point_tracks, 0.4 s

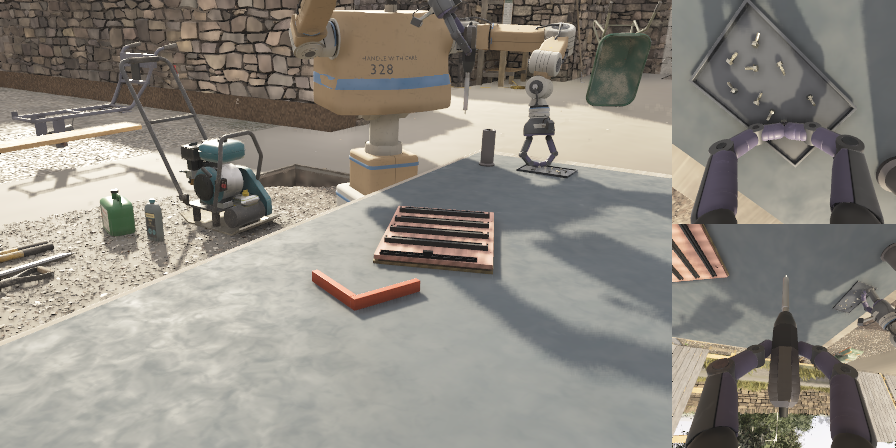R 320 -423 1470, 52 85 8, 37 -30 88, 22, tips 0 -19 145, 0 20 145. L 605 -167 1812, 3 99 12, -99 5 -12, 0, tips 0 7 129, 0 -6 130. Base. Camera 1196, 0 -95 -33
0: (442.4, 4.4, 1.460)
1: (465.7, 48.6, 1.451)
2: (468.8, 47.7, 1.488)
3: (0.000, -0.019, 0.145)
4: (0.000, 0.020, 0.145)
10: (538.1, 126.4, 1.797)
11: (534.5, 167.3, 1.810)
12: (540.9, 167.0, 1.813)
13: (0.000, 0.007, 0.129)
14: (0.000, -0.006, 0.130)
base: (0.000, 0.000, 0.000)

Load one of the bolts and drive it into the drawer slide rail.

0: (442.3, 4.2, 1.460)
1: (466.2, 48.1, 1.458)
2: (468.2, 47.6, 1.481)
3: (0.000, 0.013, 0.129)
4: (0.000, -0.025, 0.116)
10: (538.3, 126.1, 1.796)
11: (534.6, 166.9, 1.809)
12: (541.2, 166.7, 1.812)
13: (0.000, 0.004, 0.128)
14: (0.000, -0.001, 0.127)
